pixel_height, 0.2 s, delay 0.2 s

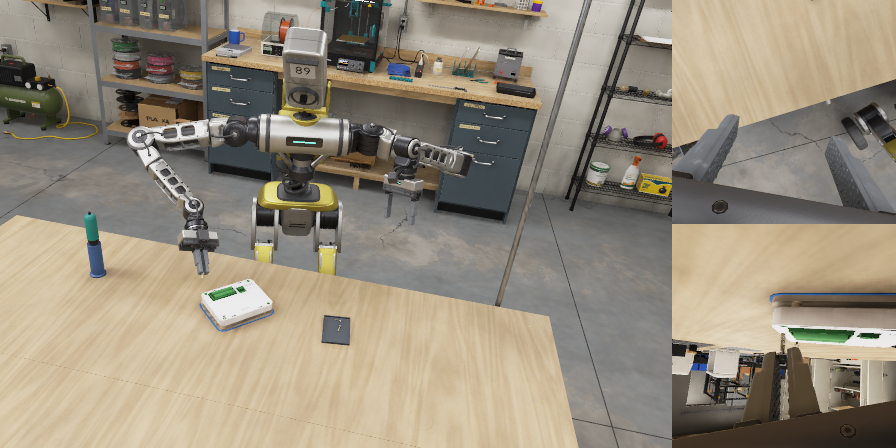R -305 956 1351, 30 51 -81, 83 28 48, 8. L 259 771 1434, 1 98 -21, -72 16 67, 77. Base. Camera 1036, 5 49 87, 100 -9 0

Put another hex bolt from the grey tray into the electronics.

R203274078500502498492 B500500500
